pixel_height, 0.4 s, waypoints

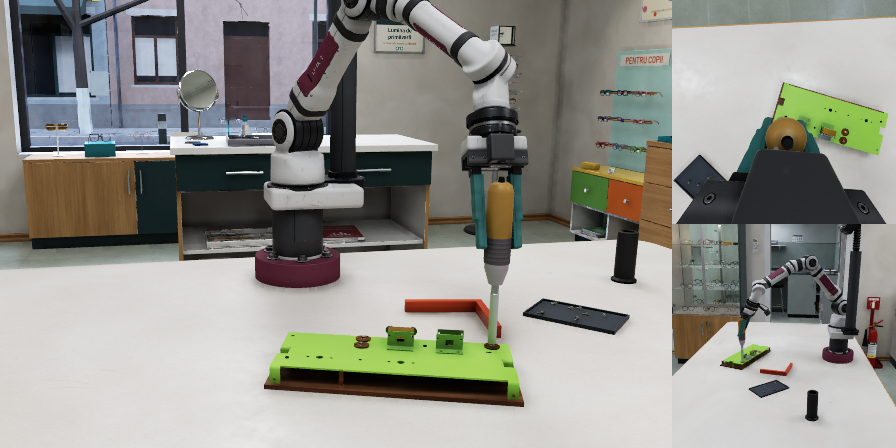R 217 205 891, 2 93 -38, -100 0 -6, 35. Camera 385, 0 20 98, 100 -1 0

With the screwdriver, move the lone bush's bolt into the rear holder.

R498242175500499500466
